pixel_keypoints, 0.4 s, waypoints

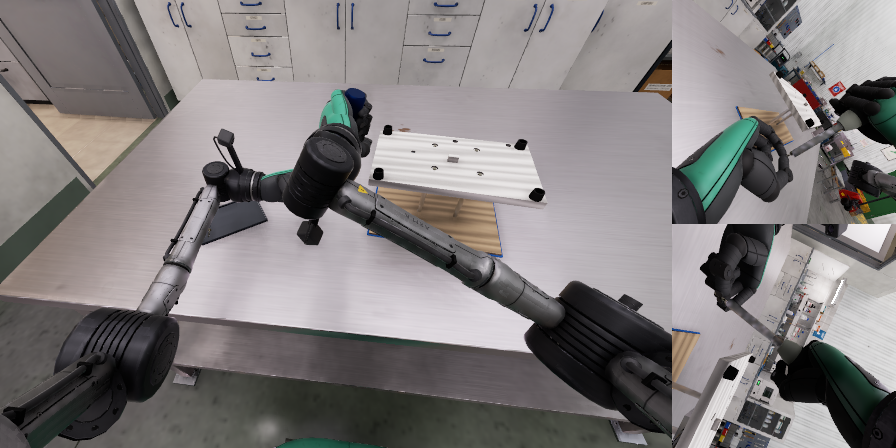R 64 -148 460, 77 -27 59, -60 -62 51, 0, tips 35 64 103, 20 39 66, 5 37 67, -9 33 61, -22 32 59. L -16 -44 537, 74 52 -42, -67 50 -56, 0, tips 18 -41 106, 19 -54 107, 6 -45 63, -10 -43 56, -22 -42 51. Base. Head 7 39. Camera 491, -2 -66 -75

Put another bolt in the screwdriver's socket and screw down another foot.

R487381487537354516526348509t499501500i501507490m500508494r499509496l500509489 L448421499t501495497i501504497m500500500r500500500l501501501 B500500500
